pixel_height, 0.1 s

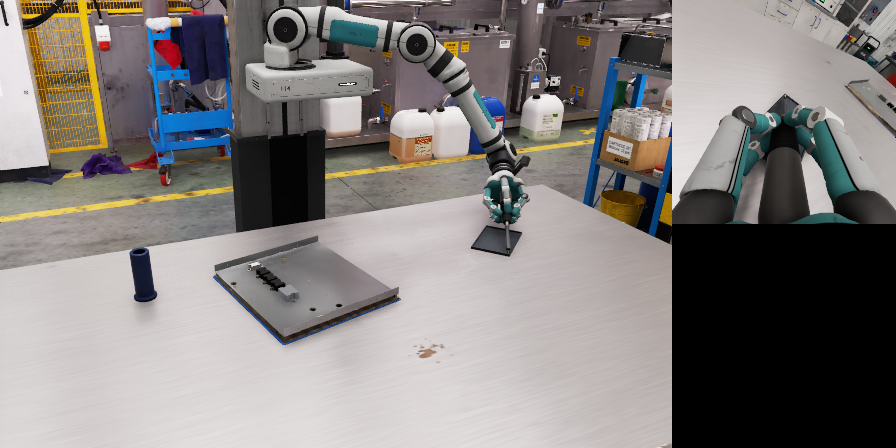R 445 596 1413, -14 35 -92, -85 43 30, 21, tips 0 -20 146, 17 -10 146, 13 13 145, -7 16 145, -18 -1 145. Base. Camera 650, 0 40 91, 100 0 0

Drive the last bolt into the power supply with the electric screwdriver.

R505215050500500500501t500532476i459519460m472469465r519464466l543506461 B500500500
